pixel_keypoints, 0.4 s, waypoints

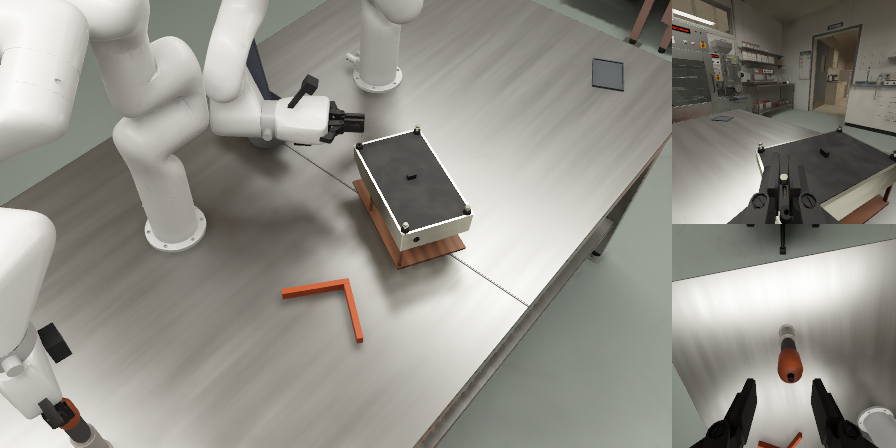R -384 231 860, 0 62 78, -63 -61 48, 55. L 32 -203 1289, 100 5 -4, -6 78 -62, 8. Camera 1065, 0 -62 -79

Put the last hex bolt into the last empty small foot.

R179695500 L456349504513358506514348502
